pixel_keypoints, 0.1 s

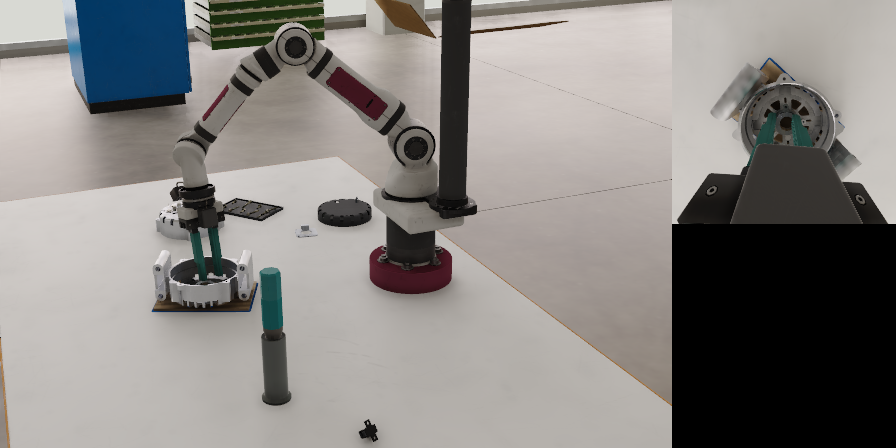R -247 95 1817, 12 96 25, -83 23 -51, 23. Camera 1561, -2 -93 -36

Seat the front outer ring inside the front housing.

R367491502381576499372579505
